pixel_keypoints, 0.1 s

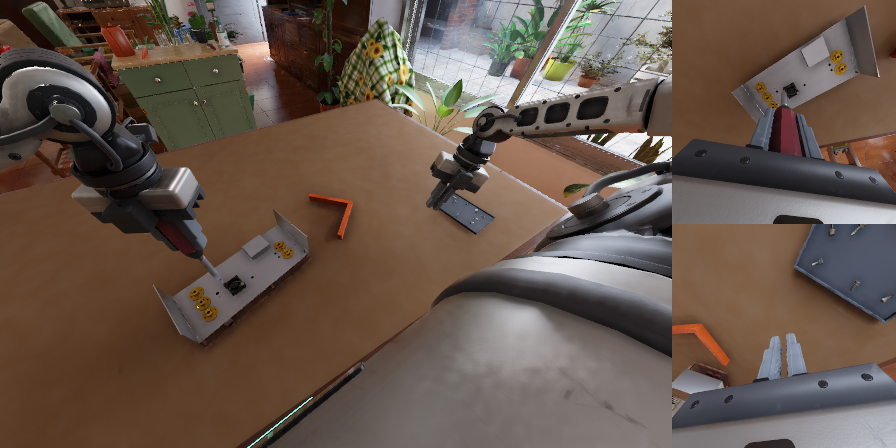R 255 -53 584, -31 70 65, 93 36 5, 9. L -233 27 349, 0 64 77, 100 -4 3, 28. Base. Head -33 50. Camera 482, 0 -64 -77

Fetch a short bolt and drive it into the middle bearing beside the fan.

R636401526603454545616463527 L297433497357523497344524499 B500500500 E501500
